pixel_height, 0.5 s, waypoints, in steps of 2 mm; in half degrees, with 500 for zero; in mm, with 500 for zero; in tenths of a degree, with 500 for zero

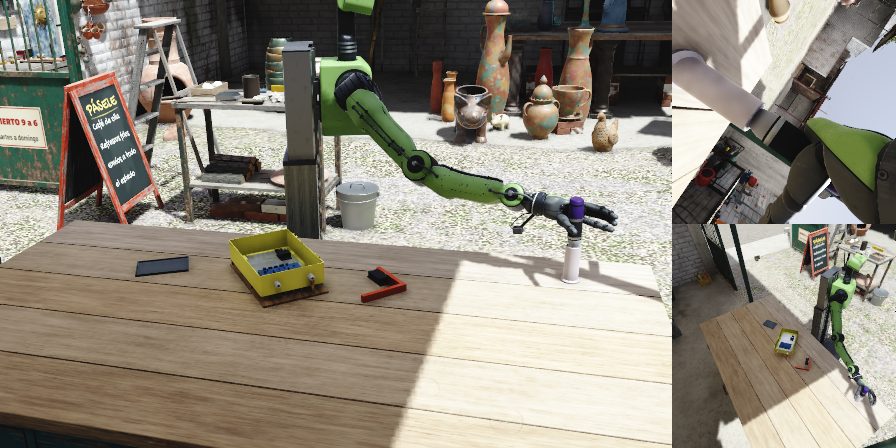R 621 660 1600, 33 8 -94, 94 6 34, 96, tips 15 -12 123, 21 101 126, 4 106 125, -12 107 122. Base. Camera 1590, -1 37 93, 100 3 0

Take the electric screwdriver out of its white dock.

R591228465500500500404t518574482i500441439m501434442r502430441 B500500500
